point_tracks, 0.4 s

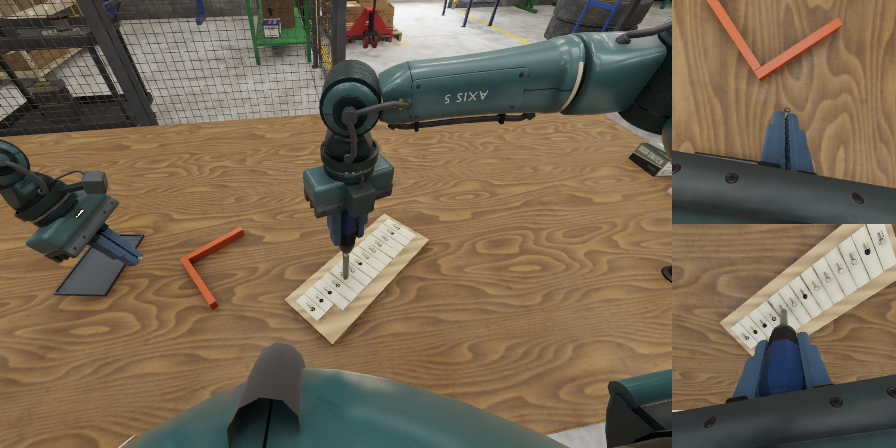R 17 13 460, 1 69 72, 91 -30 28, 29. L -355 57 511, 40 63 67, -7 75 -66, 2. Base. Camera 482, 0 -69 -72
0: (347.9, 167.6, 0.373)
1: (331.8, 236.3, 0.453)
2: (359.9, 226.7, 0.466)
10: (59.3, 210.6, 0.431)
11: (127.0, 261.3, 0.504)
12: (133.6, 251.0, 0.518)
base: (0.000, 0.000, 0.000)

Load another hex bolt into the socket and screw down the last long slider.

0: (347.9, 167.9, 0.374)
1: (339.8, 233.5, 0.458)
2: (351.4, 229.5, 0.464)
10: (77.2, 235.9, 0.407)
11: (158.9, 278.6, 0.468)
12: (164.1, 268.0, 0.481)
